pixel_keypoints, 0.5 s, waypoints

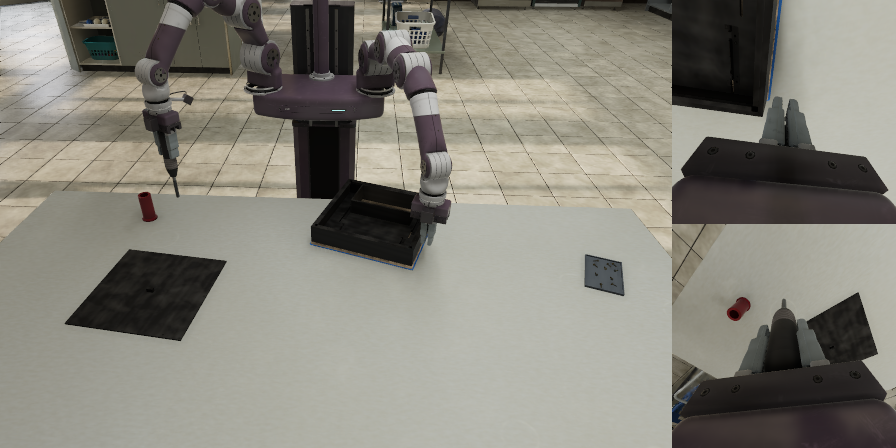R -476 -206 1378, 0 82 57, 84 31 -45, 35. L 250 40 1330, 0 83 56, 92 22 -33, 8. Base. Camera 877, 0 -83 -56

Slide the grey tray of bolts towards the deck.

R325330500328387498338393501 L595465500596523499584519501 B500573500
